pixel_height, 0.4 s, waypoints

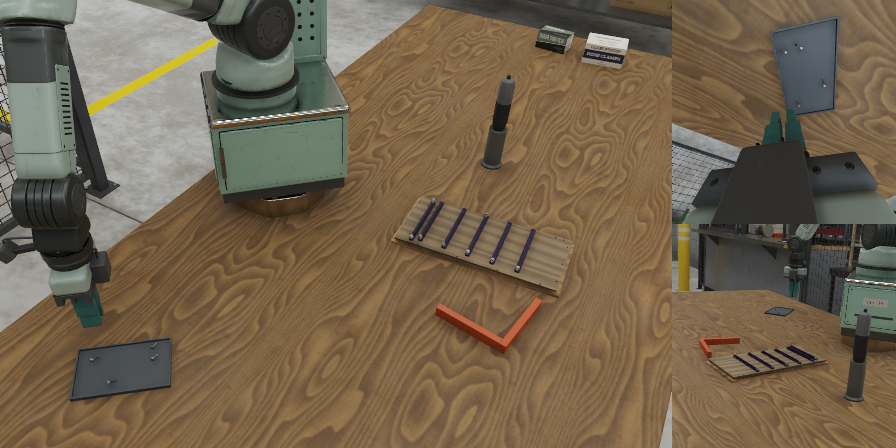R -370 728 641, 0 100 0, 18 0 -98, 9. Camera 809, 1 65 76, 100 -1 0

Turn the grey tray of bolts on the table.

R117330040500500500501
